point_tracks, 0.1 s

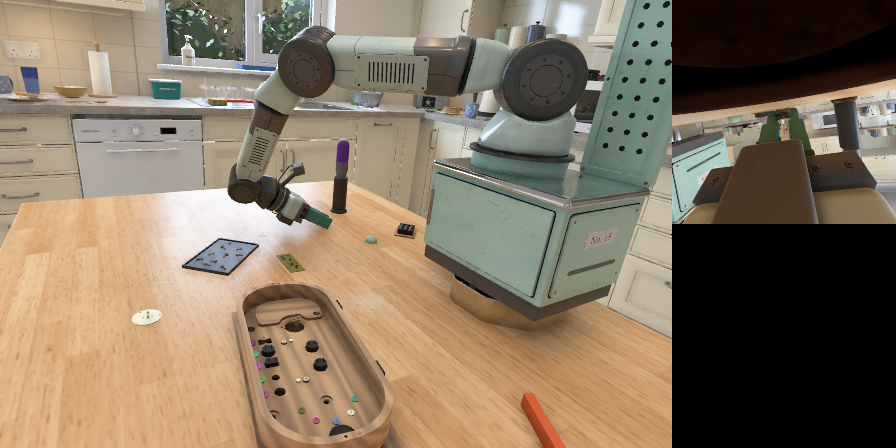R -30 -9 1030, 79 38 48, -37 -34 87, 17. Camera 370, 7 -94 -35
0: (282.7, 200.1, 0.972)
1: (325.7, 222.0, 1.014)
2: (320.7, 217.1, 1.046)

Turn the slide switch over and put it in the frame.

0: (283.7, 194.7, 0.967)
1: (325.7, 218.1, 1.011)
2: (321.0, 213.6, 1.041)
